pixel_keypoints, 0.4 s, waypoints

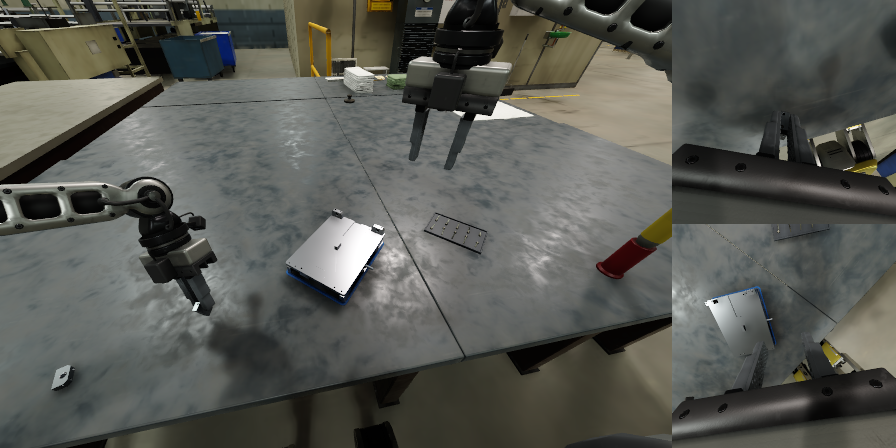R 149 -106 363, 0 74 67, 85 35 -39, 44. L -250 148 441, 25 91 34, 94 -13 -33, 10. Base. Head -10 42. Camera 459, 0 -74 -67

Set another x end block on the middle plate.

R622258500 L320544484373610510367611510 B500500500
